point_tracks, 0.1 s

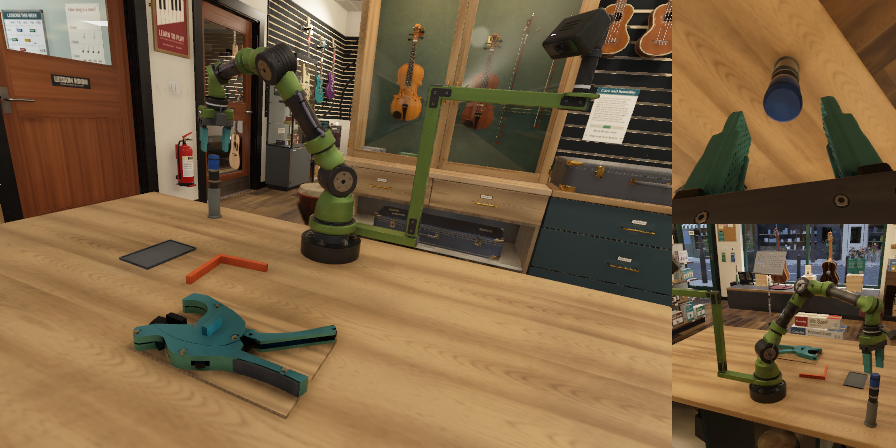R -390 -247 1103, -19 89 41, 78 -12 62, 58. Camera 388, 9 -94 -31
0: (215.4, 107.8, 1.054)
1: (201.4, 146.0, 1.079)
2: (225.6, 146.4, 1.127)

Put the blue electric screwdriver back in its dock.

done
